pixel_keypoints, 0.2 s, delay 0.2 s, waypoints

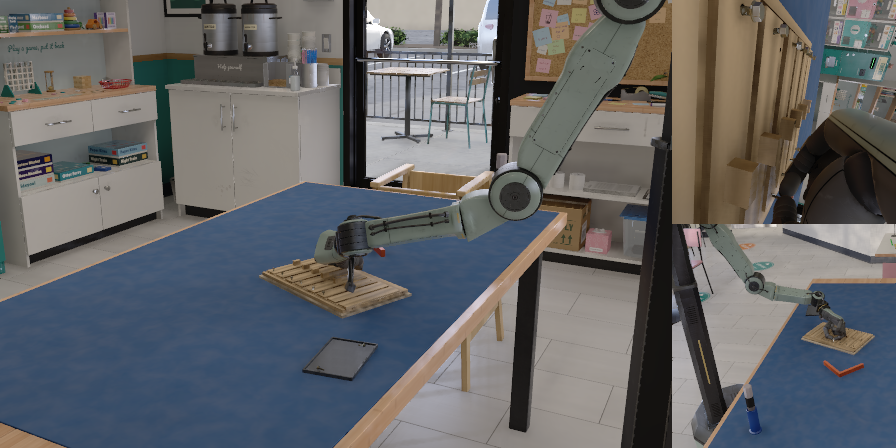R 33 99 1820, 45 30 84, -85 -14 50, 0, tips 22 46 128, 25 66 130, 8 53 84, -13 49 75. Base. Camera 637, -1 -96 -28

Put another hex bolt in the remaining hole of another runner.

R490541500516563500509560500t500502499i500498500m500500501r500500500
